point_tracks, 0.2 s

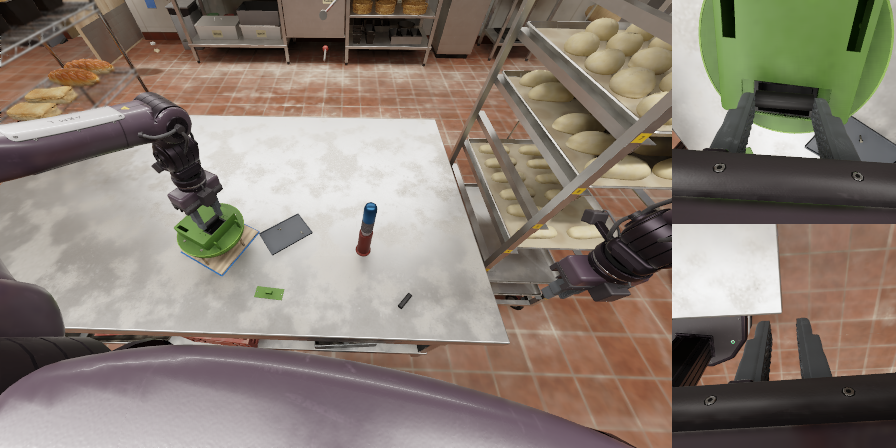R 451 140 510, 0 57 82, 100 0 0, 20. L -343 -16 678, -5 65 76, 47 -65 59, 47. Base. Head 10 55. Camera 692, 0 -57 -82
0: (607.9, 265.8, 0.412)
1: (545.7, 291.2, 0.510)
2: (565.4, 291.2, 0.510)
10: (191.9, 183.2, 0.587)
11: (218.2, 209.5, 0.698)
12: (199.1, 225.4, 0.658)
base: (0.000, 0.000, 0.000)
head: (0.174, 0.959)

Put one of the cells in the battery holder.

0: (608.0, 265.8, 0.412)
1: (545.7, 291.3, 0.510)
2: (565.4, 291.2, 0.510)
10: (192.8, 184.9, 0.591)
11: (217.4, 212.0, 0.699)
12: (201.3, 225.5, 0.665)
head: (0.172, 0.959)
